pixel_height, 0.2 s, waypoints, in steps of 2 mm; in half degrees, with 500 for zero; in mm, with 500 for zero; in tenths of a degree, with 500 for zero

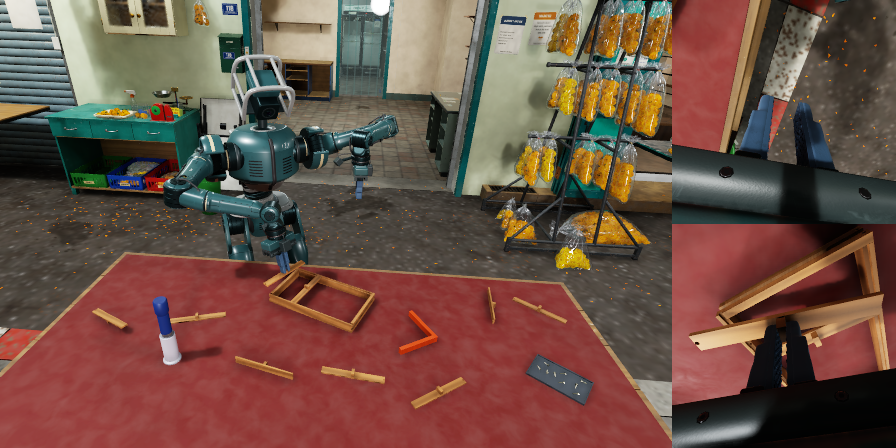R -150 769 1125, 20 98 -9, 66 -6 74, 7. L 103 588 1363, 1 100 0, -3 0 100, 21. Base. Camera 1625, 1 47 88, 100 -3 0

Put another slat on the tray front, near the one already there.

R288269422494479499493 L358193519 B500500500
